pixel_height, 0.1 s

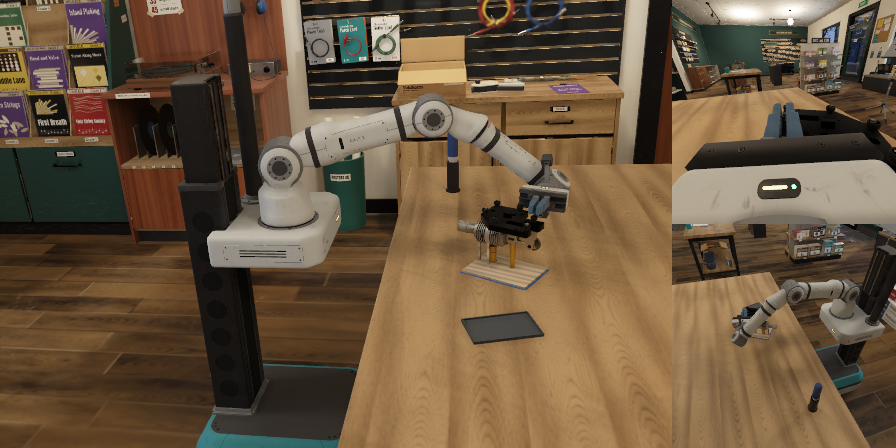R 423 585 1452, -45 -8 -89, -89 -4 45, 6. Base. Camera 758, -3 38 93, 100 7 0

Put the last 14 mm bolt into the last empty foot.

R534209171500500500494
